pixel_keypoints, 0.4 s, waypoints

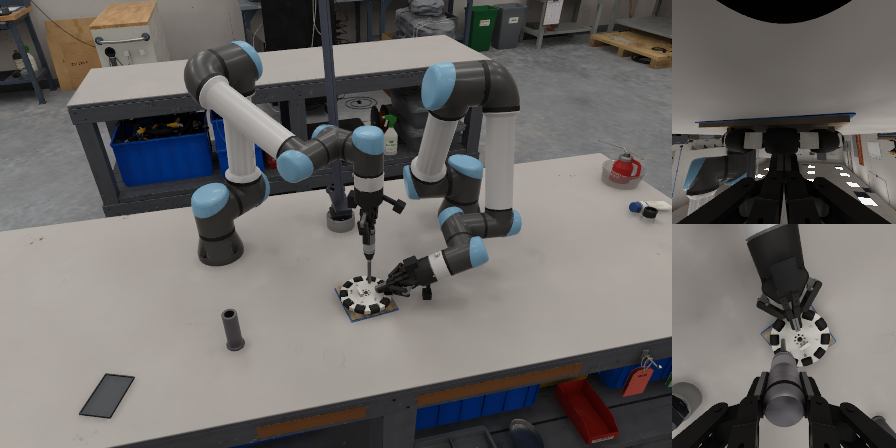R 89 24 1300, 4 82 57, -32 55 -77, 33. L 136 179 1359, -89 38 27, -1 56 -83, 0. Camera 958, -4 -83 -56

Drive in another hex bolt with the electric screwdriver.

R531453500532507490530513509 L586571502548598503547591503
